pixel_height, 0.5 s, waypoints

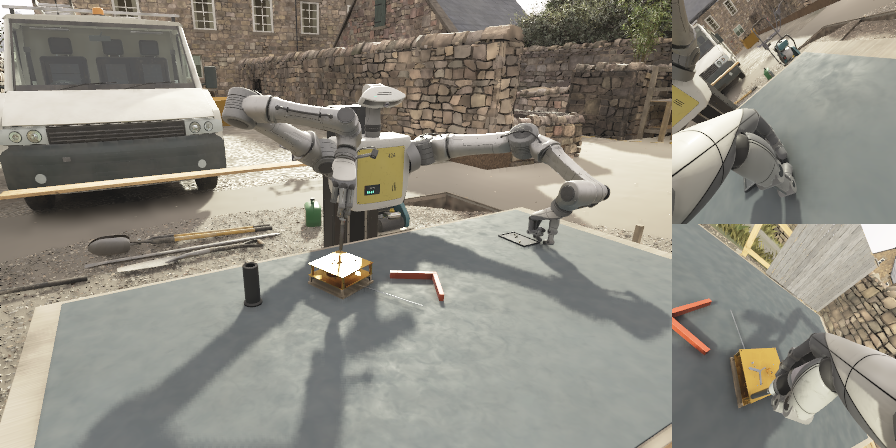R 18 367 1137, -16 99 1, -3 0 -100, 21, tips 16 32 133, 26 70 134, 8 69 134, -11 46 61. L 706 544 1328, 0 100 0, 36 0 -93, 0, tips 18 -38 123, 19 -63 123, 7 -47 80, -11 -44 71. Base. Camera 549, 0 33 94, 100 1 0

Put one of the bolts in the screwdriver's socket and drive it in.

R341211182500500500485t490525491i498488496m500494497r500500501 L541241005500500500501t500500500i499499501m500500500r500500500 B500500500
